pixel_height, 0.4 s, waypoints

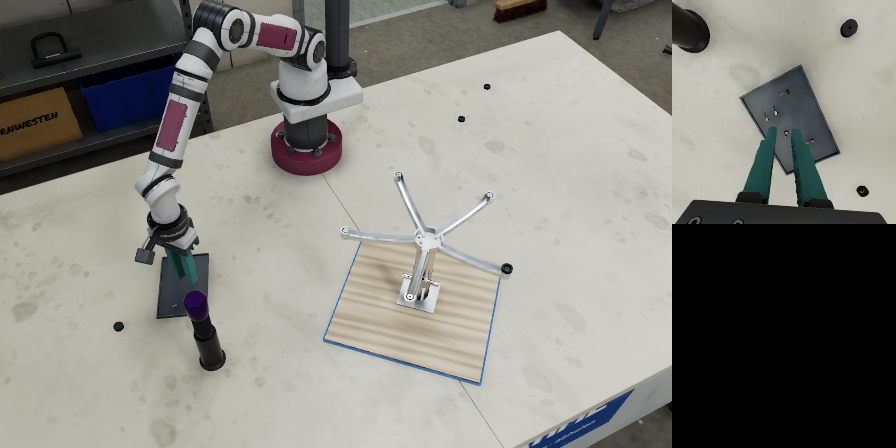R -292 972 719, 1 100 -1, -90 1 44, 18. Camera 1014, 0 75 66, 100 0 0

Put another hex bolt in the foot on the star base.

R184277032500501501500
